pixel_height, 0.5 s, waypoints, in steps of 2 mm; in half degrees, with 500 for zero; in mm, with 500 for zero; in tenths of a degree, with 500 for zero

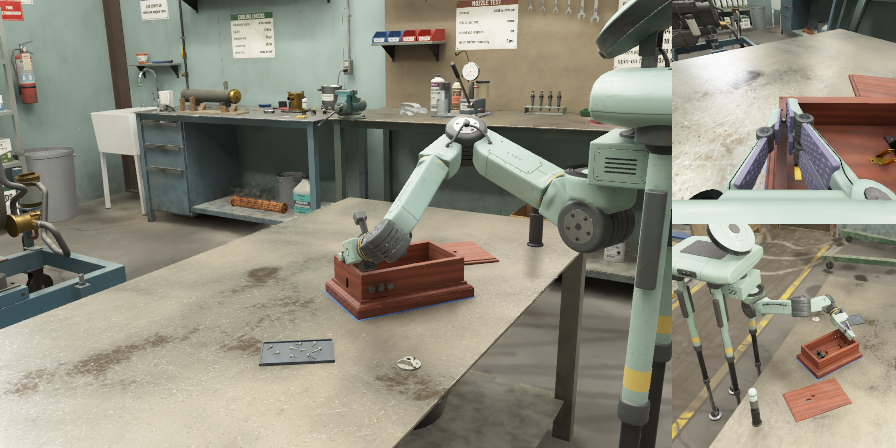R 9 485 1454, -35 40 85, 93 0 38, 6. Base. Camera 1359, -1 27 96, 100 3 0

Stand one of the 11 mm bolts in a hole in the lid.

R346248445498499496494
